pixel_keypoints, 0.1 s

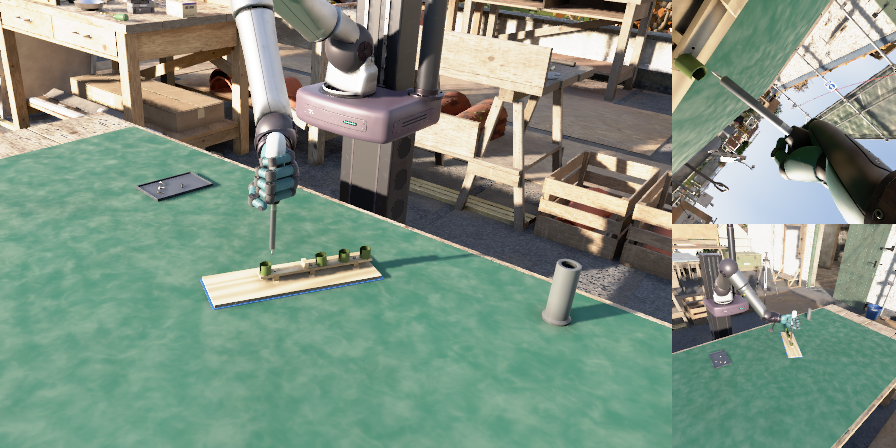R -140 -47 1006, -57 35 -74, 81 37 -45, 0, tips 35 65 102, 20 38 68, 5 37 68, -9 32 64, -22 31 61. Base. Camera 604, 5 -89 -44

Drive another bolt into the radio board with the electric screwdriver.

R459438504408470505417477505t499502499i501507488m500508489r499510491l501509488 B500500500
